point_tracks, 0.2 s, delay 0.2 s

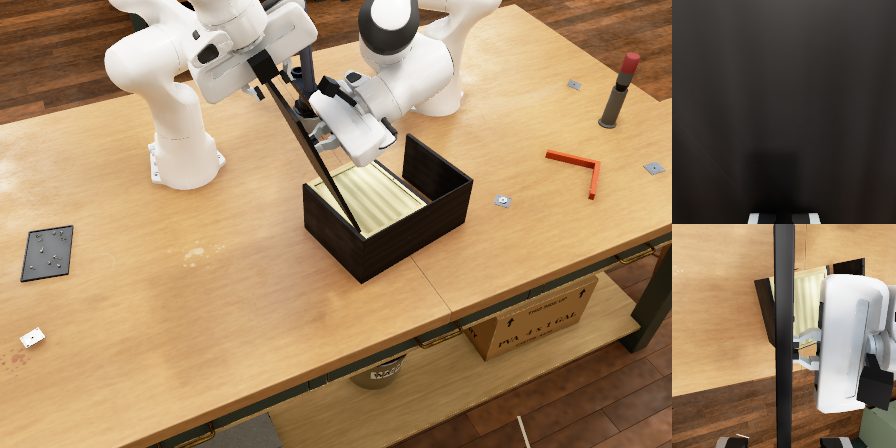R -103 -224 976, 33 54 77, 84 -54 2, 40. L -37 -146 1100, -84 54 -1, -42 -64 64, 8. Camera 998, 0 -70 -71
0: (236.0, 23.3, 0.884)
1: (254.5, 92.9, 0.976)
2: (286.2, 72.8, 0.977)
10: (370.7, 106.4, 1.101)
11: (311.7, 138.0, 1.108)
12: (317.8, 146.5, 1.091)

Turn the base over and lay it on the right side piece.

0: (205.8, 9.6, 0.854)
1: (225.5, 82.2, 0.948)
2: (259.9, 64.8, 0.945)
10: (375.6, 103.4, 1.101)
11: (317.8, 136.9, 1.108)
12: (322.4, 143.2, 1.095)
